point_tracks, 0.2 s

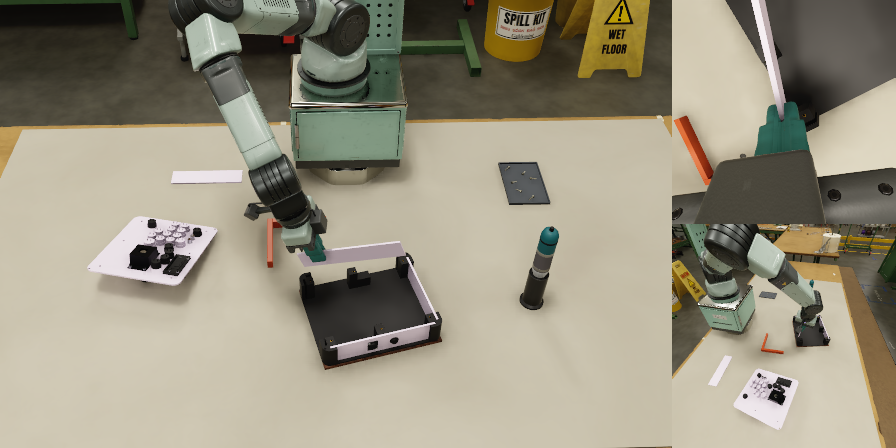R -35 58 1432, 31 60 74, -9 79 -60, 3. Camera 1168, 0 -72 -70
0: (295.2, 215.4, 1.343)
1: (317.5, 248.0, 1.439)
2: (316.3, 257.5, 1.425)

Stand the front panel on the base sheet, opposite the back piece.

0: (309.9, 206.3, 1.350)
1: (319.1, 245.1, 1.444)
2: (320.0, 252.7, 1.431)
